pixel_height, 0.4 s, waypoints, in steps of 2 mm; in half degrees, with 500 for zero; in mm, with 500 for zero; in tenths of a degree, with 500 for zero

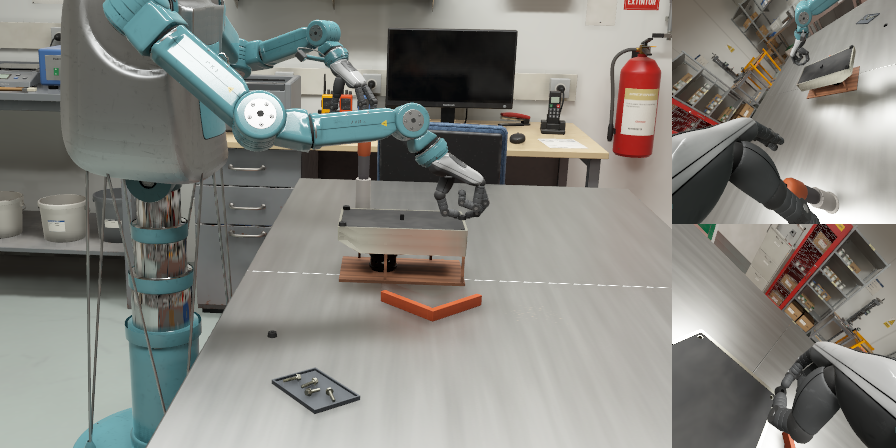R 252 432 1619, 4 100 -1, 100 -4 -9, 3, tips 18 33 107, 18 58 108, 6 45 63. L 41 310 2164, 0 100 0, -76 0 65, 96, tips 15 12 123, 21 -106 124, 4 -106 125. Base. Camera 1323, 0 26 96, 100 -2 0

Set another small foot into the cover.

R462222443500500500497t500505498i501493497m500500501 L349115506 B500500500
